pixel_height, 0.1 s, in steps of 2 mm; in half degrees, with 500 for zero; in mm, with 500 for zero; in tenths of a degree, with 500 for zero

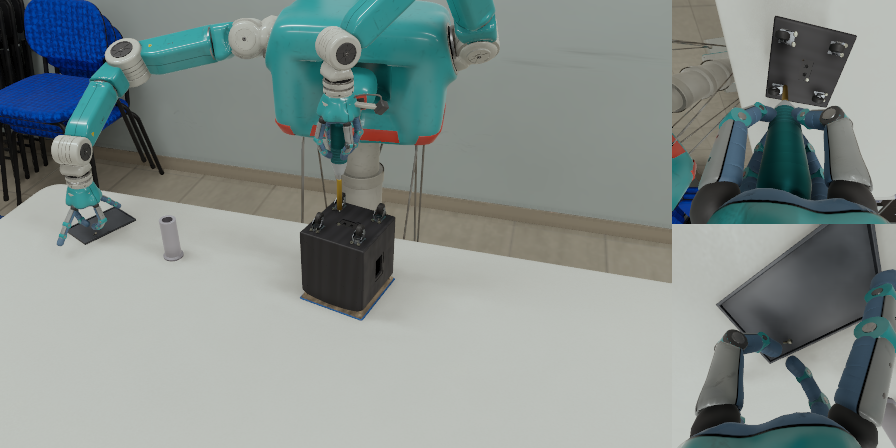R -619 906 1380, 0 100 0, 88 0 -47, 11, tips 0 -12 111, 96 0 109, 0 12 111, -96 0 109. L 0 616 1214, 0 100 0, 44 0 -90, 26, tips 0 20 122, 20 0 122, 0 -20 122, -21 0 122. Base. Camera 1693, -1 55 84, 100 1 0

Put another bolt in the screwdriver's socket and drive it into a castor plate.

R090226393500500500501t500500500i501500499m500500500r501500501 L338150539500500500485t500470479i458503463m502540467r541503465 B500500500
